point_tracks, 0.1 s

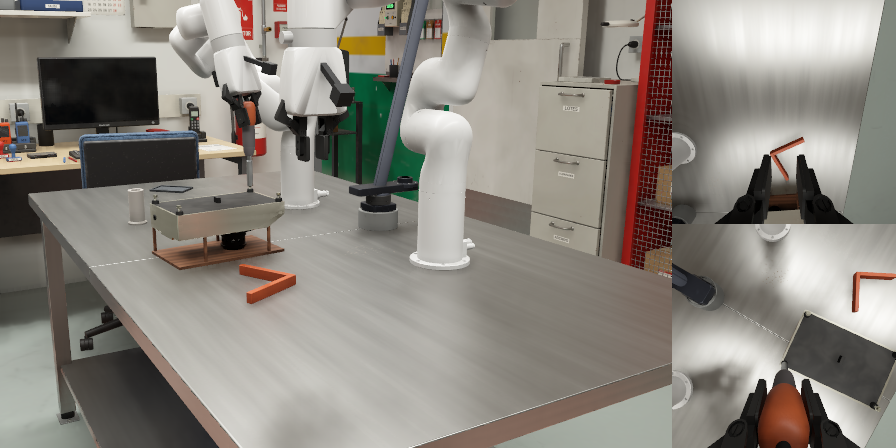R -201 -248 1658, 26 96 8, -50 21 -84, 34. L -37 -127 1155, 0 97 23, -87 11 -48, 25. Camera 439, 0 -97 -23
0: (232.5, 62.7, 1.649)
1: (253.8, 113.3, 1.681)
2: (239.5, 115.2, 1.636)
10: (311.3, 66.1, 1.127)
11: (299.0, 144.2, 1.144)
12: (324.2, 142.5, 1.166)

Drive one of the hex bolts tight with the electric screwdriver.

0: (232.6, 65.4, 1.651)
1: (249.6, 116.4, 1.669)
2: (244.2, 117.2, 1.652)
10: (311.2, 66.1, 1.127)
11: (299.1, 144.3, 1.144)
12: (324.3, 142.5, 1.166)
